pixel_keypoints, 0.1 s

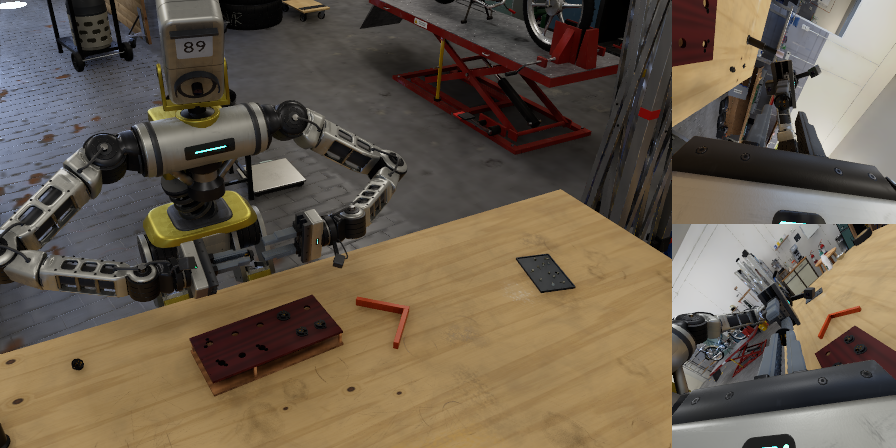R -198 71 1353, 88 -22 41, 39 84 -38, 9. L -146 52 1376, -88 26 -39, 7 -75 -66, 34. Base. Camera 1794, 0 -84 -55

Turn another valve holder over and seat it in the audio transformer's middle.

R355567504407537501411551503 L481512500 B500500500
